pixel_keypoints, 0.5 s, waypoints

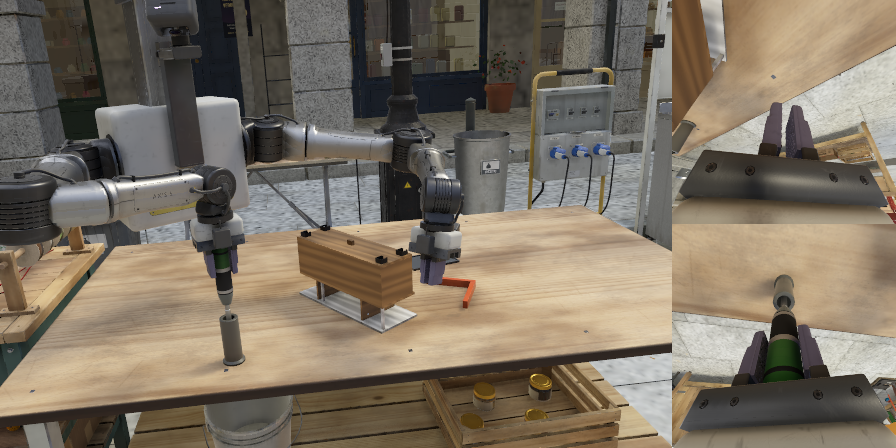R -231 88 1136, 6 95 31, 91 -18 37, 33. L 200 112 1172, -8 98 16, 73 16 -66, 9. Base. Camera 629, -6 -95 -30

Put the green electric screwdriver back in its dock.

R381506511383590516393587505 L600494500601582498587576502
